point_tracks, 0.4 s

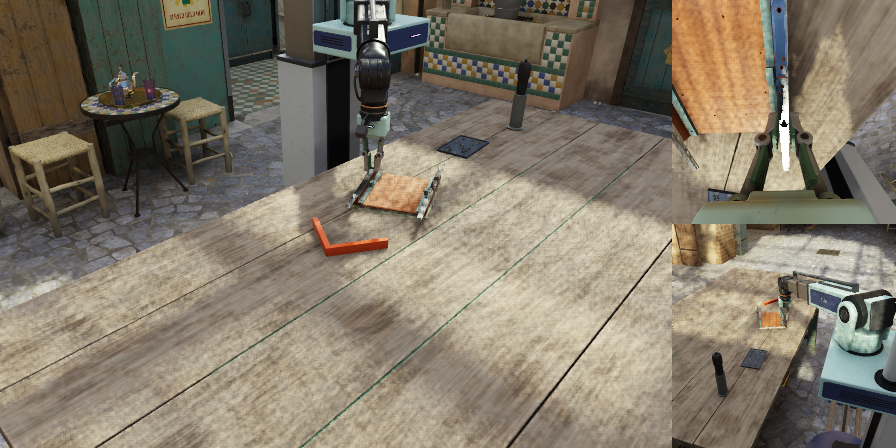R 92 -149 1388, 1 87 49, -95 -15 28, 12. Base. Camera 610, 0 -87 -50
0: (372.5, 118.0, 1.329)
1: (377.5, 164.7, 1.384)
2: (365.4, 163.3, 1.393)
base: (0.000, 0.000, 0.000)

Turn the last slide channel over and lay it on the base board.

0: (372.5, 119.6, 1.330)
1: (375.3, 166.0, 1.386)
2: (367.6, 165.0, 1.392)
